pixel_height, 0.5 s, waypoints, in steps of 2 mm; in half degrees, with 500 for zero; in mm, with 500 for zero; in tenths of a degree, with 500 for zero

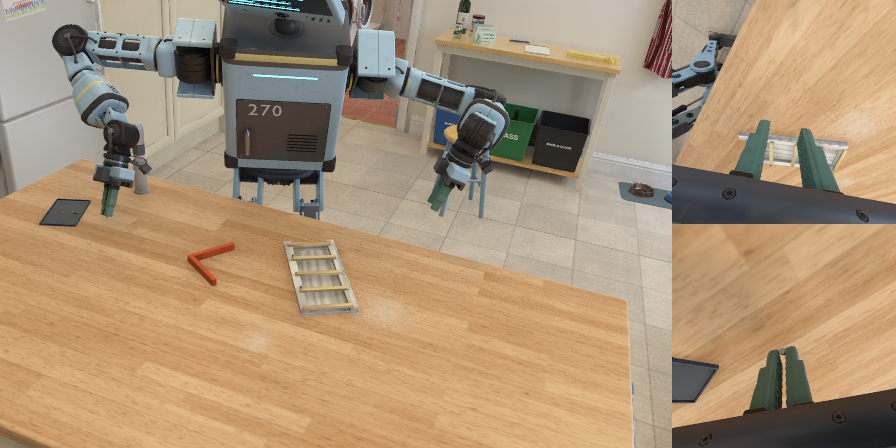R -540 840 1492, -12 88 -47, 79 -20 -58, 6. L 310 714 1436, -35 94 -3, 6 -1 -100, 30. Base. Camera 1665, 4 48 87, 100 -8 0

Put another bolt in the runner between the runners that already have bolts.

R172225415524524453494 L434202475 B500500500
